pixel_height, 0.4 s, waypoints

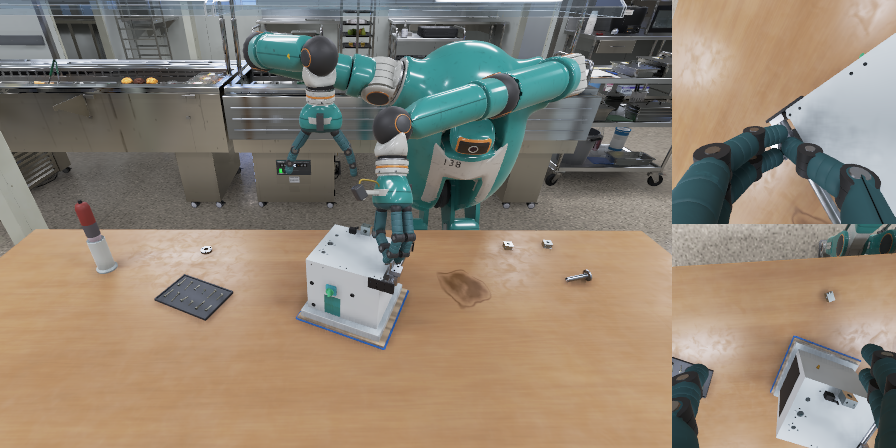R -32 347 785, 0 100 0, 100 0 0, 126, tips 0 -75 146, 12 74 147, -12 74 147. L 102 419 550, 0 88 -47, -45 42 79, 0, tips 0 7 144, 12 -5 145, -12 -7 146. Base. Camera 607, 0 54 84, 100 0 0

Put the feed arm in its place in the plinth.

R321167260500500500500 L390255186498498499500t500499499i500500500m500504499 B500500500
